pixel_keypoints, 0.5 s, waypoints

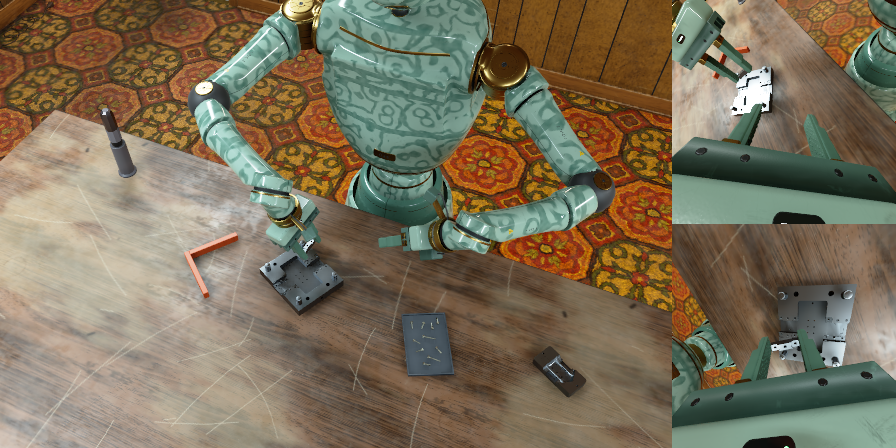R -60 48 1477, 32 54 78, -59 76 -28, 38. L 128 37 1423, -63 11 77, 77 -4 64, 60. Base. Camera 1279, -2 -63 -77

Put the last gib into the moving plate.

R441522513454563513437580511 L645549466618553472597588476 B500500500
